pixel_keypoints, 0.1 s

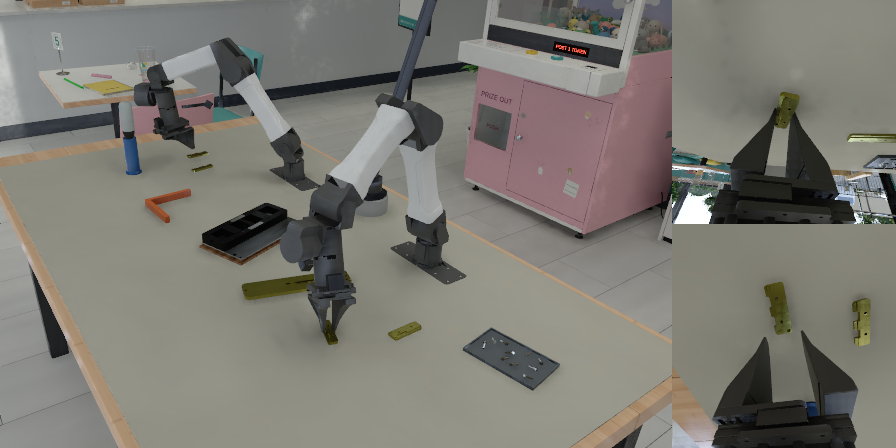R -479 -262 1968, 8 85 52, 63 37 -69, 42. L -15 198 1171, 8 99 7, 97 -9 24, 19. Camera 723, 3 -89 -45

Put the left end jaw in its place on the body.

R346327500 L487559500499649499485651501
